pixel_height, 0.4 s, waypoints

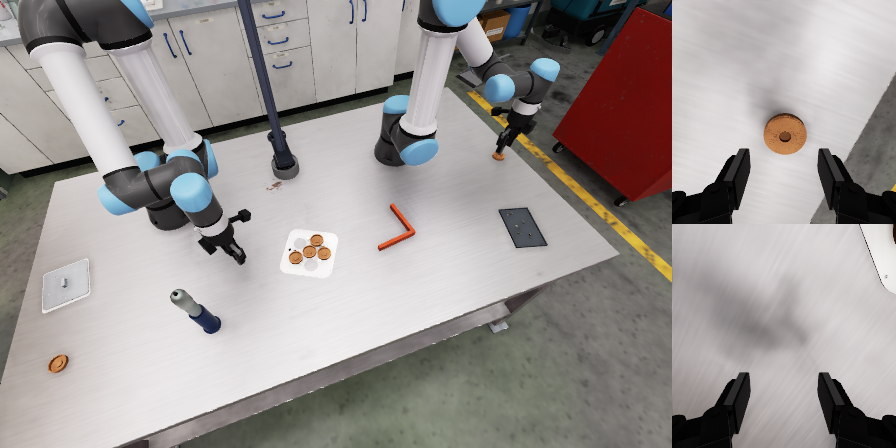R -325 757 442, 2 100 1, 77 0 -64, 55. L 594 767 886, 0 100 0, 78 0 63, 55. Camera 829, -3 81 58, 100 4 0

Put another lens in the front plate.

R180273077499517502500 L504144062500500500500
